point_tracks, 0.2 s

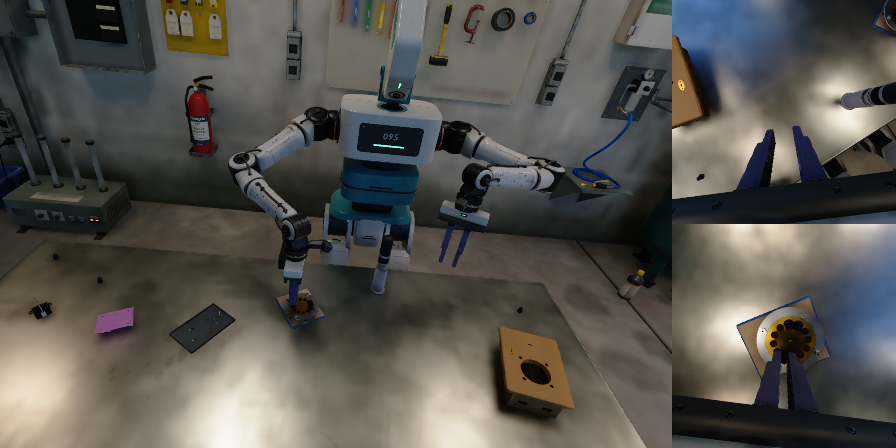R -126 221 1114, -10 82 56, -2 56 -83, 10. L 333 106 1110, -18 91 38, -89 -32 32, 28. Base. Camera 855, 9 -83 -56
0: (294.0, 266.6, 1.047)
1: (293.1, 293.8, 1.127)
2: (292.0, 301.1, 1.102)
10: (460.0, 222.0, 1.064)
11: (439.5, 256.0, 1.118)
12: (455.6, 261.7, 1.102)
base: (0.000, 0.000, 0.000)

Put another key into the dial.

0: (294.3, 266.2, 1.049)
1: (293.4, 294.6, 1.124)
2: (292.6, 299.4, 1.107)
10: (460.0, 222.1, 1.064)
11: (439.5, 256.1, 1.118)
12: (455.5, 261.7, 1.102)
